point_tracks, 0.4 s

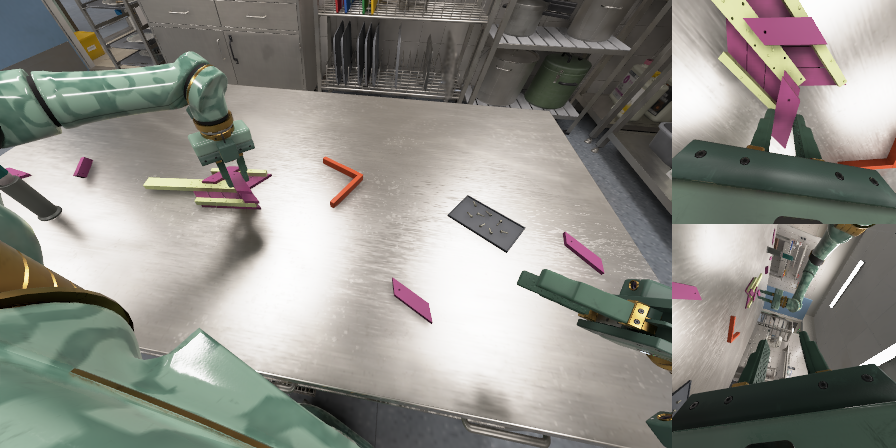R 238 68 300, -86 -40 32, -26 -20 -95, 42. L -230 -106 599, 1 63 78, 84 -43 34, 27. Base. Head 31 52. Camera 485, 0 -62 -79
0: (670.6, 337.2, 0.262)
1: (527.7, 280.6, 0.329)
2: (554.5, 281.6, 0.271)
10: (217.4, 130.5, 0.506)
11: (245.6, 173.8, 0.607)
12: (226.2, 181.1, 0.591)
base: (0.000, 0.000, 0.000)
head: (0.538, 0.906)

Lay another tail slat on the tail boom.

10: (190.4, 134.0, 0.523)
11: (216.6, 177.4, 0.620)
12: (208.4, 180.8, 0.612)
head: (0.535, 0.907)
